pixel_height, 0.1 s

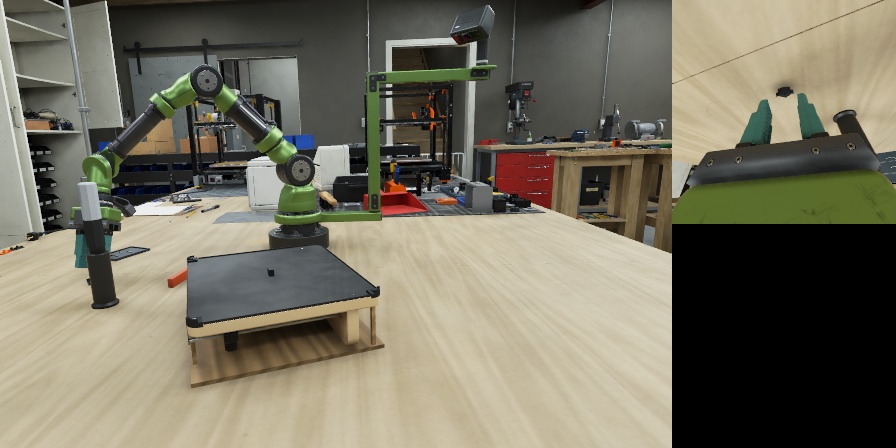R -552 255 888, -6 94 -33, 98 0 -17, 38. Camera 301, -1 20 98, 100 3 0

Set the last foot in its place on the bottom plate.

R091267034499500500500
